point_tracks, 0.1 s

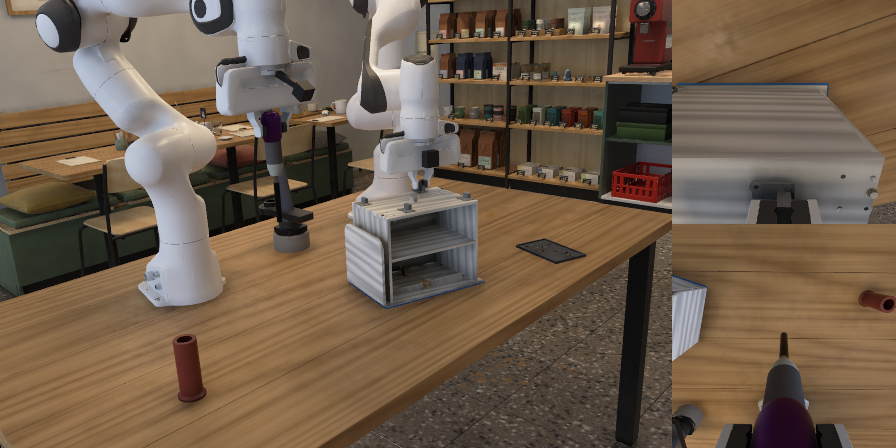R -114 -171 1141, 6 95 29, -71 25 -66, 36. L 198 -96 1500, 6 95 30, 90 -18 40, 7. Camera 1343, -6 -95 -30
0: (264.3, 56.8, 1.105)
1: (283.0, 124.2, 1.159)
2: (258.2, 129.0, 1.122)
10: (418.9, 130.4, 1.465)
11: (424.9, 180.8, 1.506)
12: (415.0, 182.6, 1.495)

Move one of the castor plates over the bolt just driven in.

0: (264.5, 56.0, 1.105)
1: (280.9, 124.0, 1.155)
2: (260.4, 127.9, 1.125)
10: (422.7, 124.9, 1.467)
11: (427.2, 175.6, 1.507)
12: (420.0, 176.9, 1.499)
